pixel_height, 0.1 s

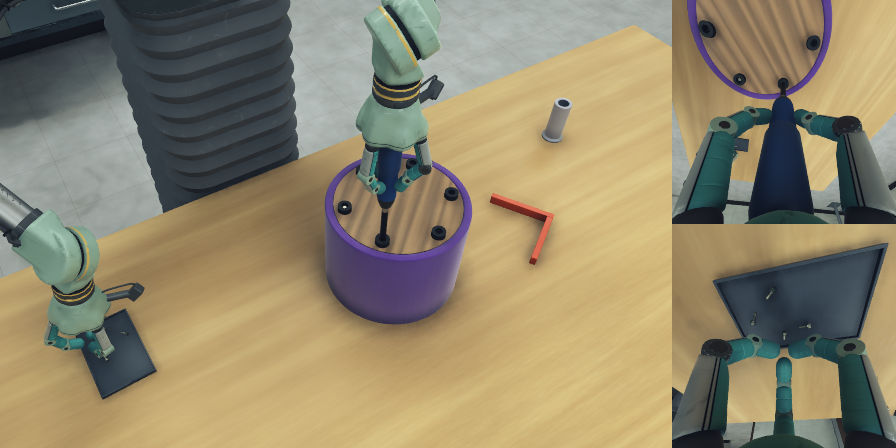R -423 945 537, -14 99 -6, -13 -7 -99, 11, tips 0 -14 133, 12 7 133, -12 7 132. L 75 636 628, -2 100 -3, 97 1 -24, 21, tips 0 20 145, 19 -12 146, -12 -6 144. Base. Camera 973, 0 76 65, 100 0 0

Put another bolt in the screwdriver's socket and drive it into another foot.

R088343027500500500499t500500500i500499500m501499500 L386181336501500500486t501478487i471522477m521509486
